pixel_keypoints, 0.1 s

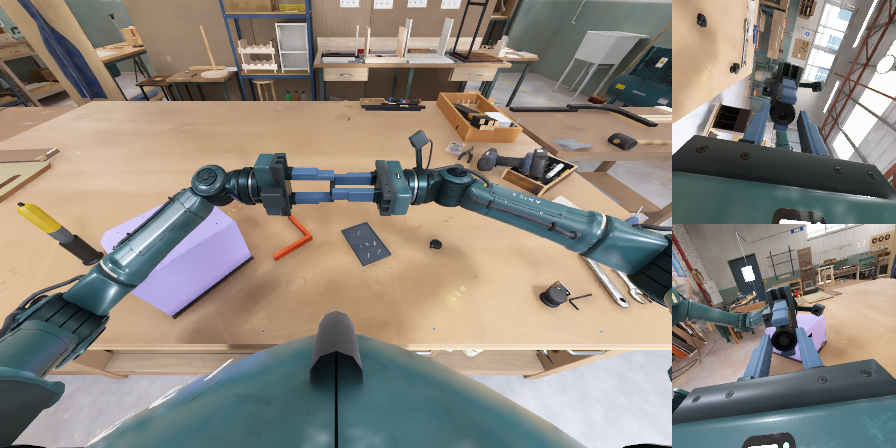R 4 -70 416, -100 0 0, 0 -72 69, 34. L -15 -70 417, 100 0 0, 0 -70 -72, 39. Base. Head 0 46. Camera 544, 0 -69 -72

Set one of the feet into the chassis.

R565443500501455505501431496 L427443500491425505491459495 B500500500 E500499
